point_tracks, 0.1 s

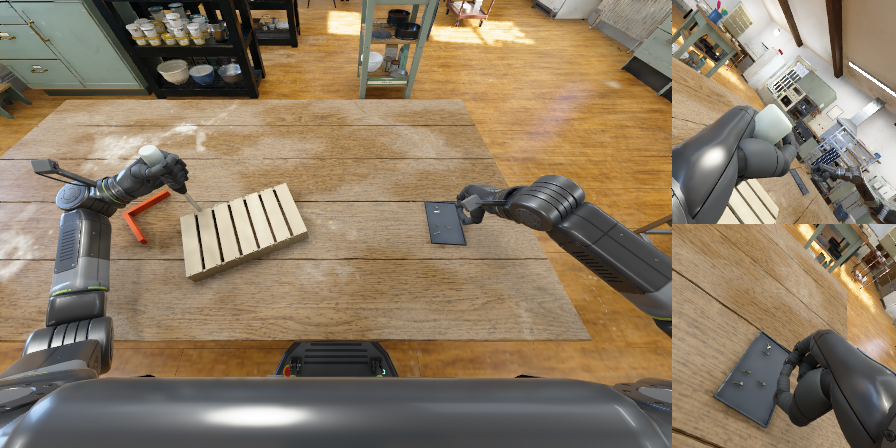R 327 -19 587, 0 53 85, 1 -85 53, 0, tips 19 42 106, 20 52 107, 7 45 63, -10 43 56, -22 41 51. L -325 -113 476, 96 18 -19, -24 89 -38, 0, tips 35 -63 103, 20 -36 70, 5 -35 70, -9 -31 65, -21 -29 64. Base. Head 0 53. Camera 1323, 0 -53 -85
0: (485.9, 184.9, 0.486)
1: (460.9, 219.1, 0.582)
2: (458.7, 212.8, 0.593)
3: (0.019, 0.042, 0.106)
4: (0.020, 0.052, 0.107)
5: (0.007, 0.045, 0.063)
6: (-0.010, 0.043, 0.056)
7: (-0.022, 0.041, 0.051)
10: (137.2, 162.5, 0.499)
11: (179.7, 173.6, 0.473)
12: (184.4, 166.0, 0.480)
13: (0.035, -0.063, 0.103)
14: (0.020, -0.036, 0.070)
15: (0.005, -0.035, 0.070)
16: (-0.009, -0.031, 0.065)
17: (-0.021, -0.029, 0.064)
base: (0.000, 0.000, 0.000)
head: (0.001, 0.931)

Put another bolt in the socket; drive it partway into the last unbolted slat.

0: (485.7, 184.7, 0.486)
1: (460.8, 218.9, 0.582)
2: (458.6, 212.6, 0.593)
3: (0.019, 0.047, 0.102)
4: (0.020, 0.047, 0.105)
7: (-0.021, 0.041, 0.052)
10: (138.6, 163.7, 0.503)
11: (180.5, 174.3, 0.475)
12: (185.2, 166.8, 0.482)
13: (0.034, -0.065, 0.102)
14: (0.021, -0.046, 0.056)
15: (0.005, -0.046, 0.059)
16: (-0.011, -0.043, 0.053)
17: (-0.022, -0.040, 0.046)
